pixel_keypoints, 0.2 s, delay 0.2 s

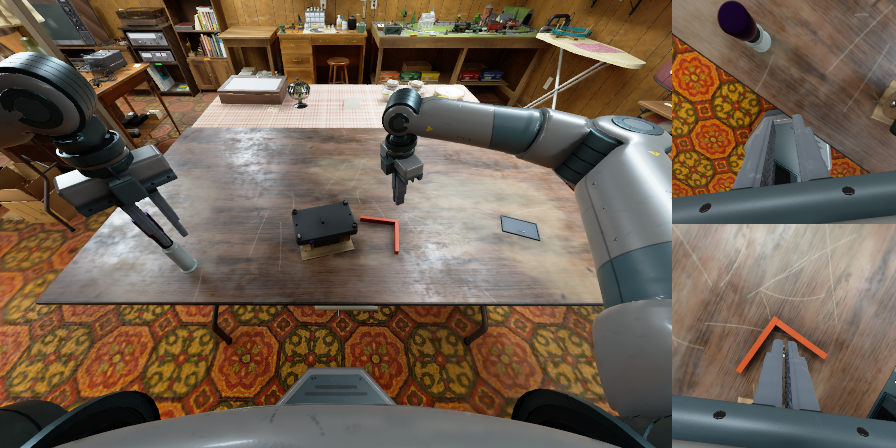R 183 -74 657, 19 58 79, 32 72 -61, 4. L -331 20 453, -1 64 77, 71 -54 45, 22. Base. Head 0 50. Camera 1369, 0 -64 -77

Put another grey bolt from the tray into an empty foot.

R528402475522454469524459477 L296446500 B500500500 E500500
